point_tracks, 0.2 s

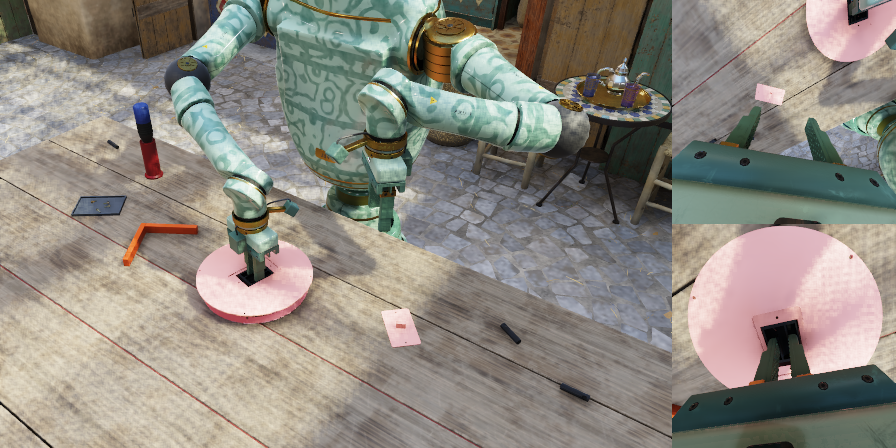R -164 98 1200, -2 80 60, 66 46 -59, 15. L 75 -20 1011, -2 81 59, -18 -58 79, 62. Base. Camera 836, 1 -80 -60
0: (250.6, 224.0, 1.128)
1: (249.7, 266.5, 1.211)
2: (259.7, 275.1, 1.190)
10: (383.2, 149.6, 0.940)
11: (372.8, 198.1, 1.043)
12: (384.2, 225.1, 0.978)
base: (0.000, 0.000, 0.000)

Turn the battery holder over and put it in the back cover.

0: (251.2, 224.4, 1.128)
1: (252.2, 268.6, 1.206)
2: (258.0, 273.6, 1.195)
10: (383.1, 149.5, 0.940)
11: (372.7, 198.0, 1.043)
12: (384.0, 225.0, 0.978)
